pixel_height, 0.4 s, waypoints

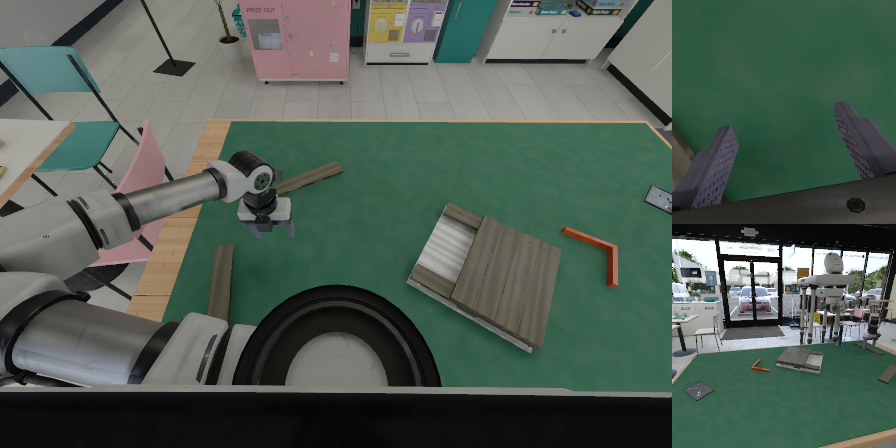R -159 584 343, 1 100 0, 100 -1 0, 75. Base. Camera 670, 0 85 53, 100 0 0

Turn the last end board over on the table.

R215238074500484501497 B500500500
